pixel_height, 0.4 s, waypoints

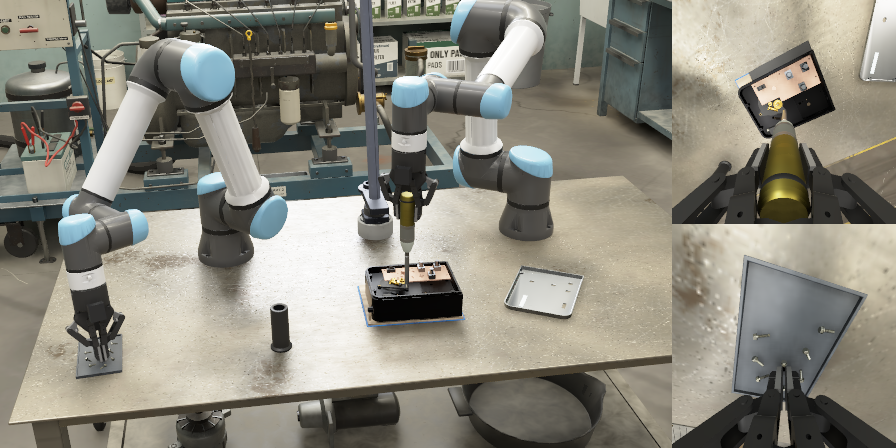R -535 1016 1545, 9 98 -18, 88 1 48, 2. L 141 783 1730, -1 100 0, 94 1 -35, 37. Camera 1045, -1 43 90, 100 3 0

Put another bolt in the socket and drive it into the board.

R100349029500498500498 L407209262500500500491
